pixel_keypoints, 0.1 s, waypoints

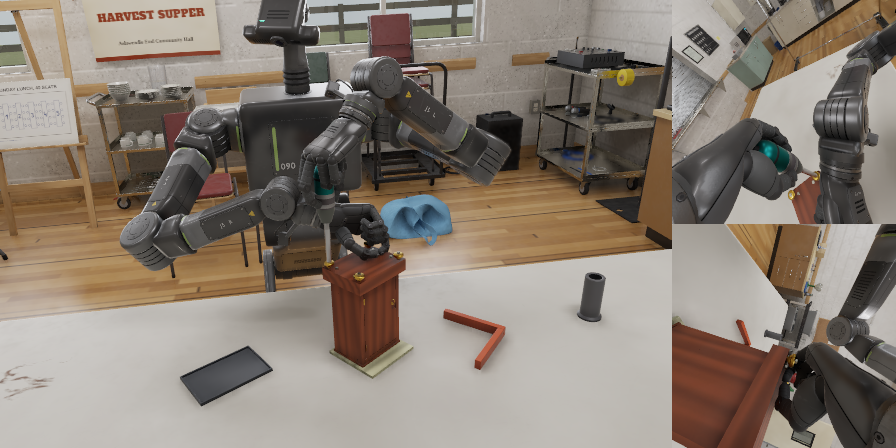R 87 61 997, 62 68 -40, 73 -30 61, 0, tips 17 39 105, 19 56 107, 6 43 68, -10 41 60, -21 40 54. L -19 -46 924, 2 93 37, 79 -24 57, 26, tips 16 -27 124, 24 -67 125, 6 -69 125, -10 -43 56, -21 -42 51. Base. Camera 654, -5 -92 -40

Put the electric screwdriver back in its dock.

R506487502541553502548548502t501500500i500499500m500500500r500499501l500500500 L486358499495457495480462504t502475491i498513496m500513496r500501500l500501501 B500500500
